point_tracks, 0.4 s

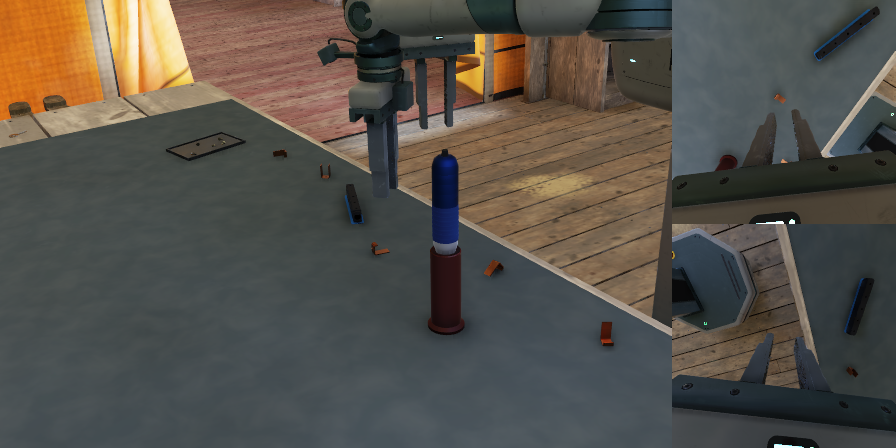R 179 -185 1422, 7 90 42, -99 10 -5, 34. L 75 -59 1205, 7 90 42, 41 -41 82, 26. Base. Camera 573, -6 -90 -42
0: (434.2, 52.2, 1.371)
1: (450.0, 117.7, 1.423)
2: (420.2, 120.4, 1.421)
10: (380.4, 107.1, 1.154)
11: (389.7, 178.2, 1.224)
12: (378.8, 189.5, 1.186)
base: (0.000, 0.000, 0.000)

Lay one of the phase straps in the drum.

0: (434.1, 52.2, 1.371)
1: (450.0, 117.7, 1.423)
2: (420.3, 120.5, 1.420)
10: (383.3, 143.0, 1.177)
11: (382.8, 210.8, 1.248)
12: (390.0, 222.8, 1.207)
